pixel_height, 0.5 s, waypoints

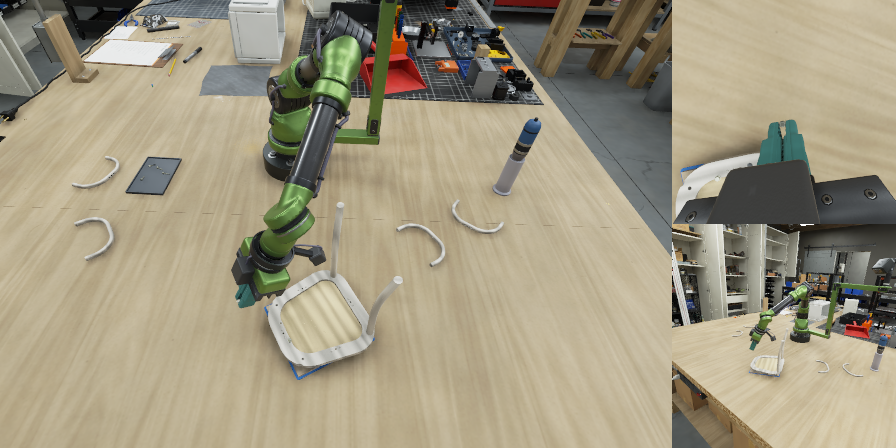R -143 583 352, -41 91 -5, -46 -16 87, 6. Camera 656, 3 73 68, 100 -3 0

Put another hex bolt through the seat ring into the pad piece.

R286310058481498496494
